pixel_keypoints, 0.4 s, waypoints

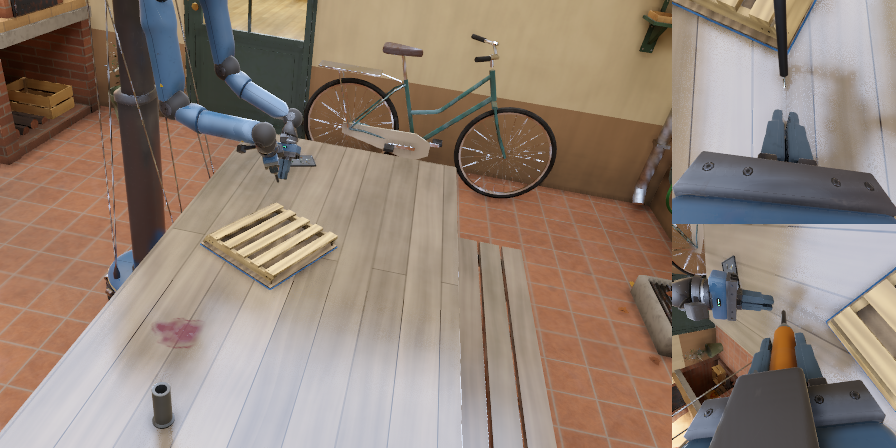R -218 -204 1897, 2 31 95, 21 93 -31, 30. L -204 -184 2088, -17 98 -1, -94 -16 31, 7. Base. Camera 1065, 12 -84 -54

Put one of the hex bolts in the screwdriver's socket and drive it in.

R438391460442418457444425460 L455376514447421521453423512 B500500500
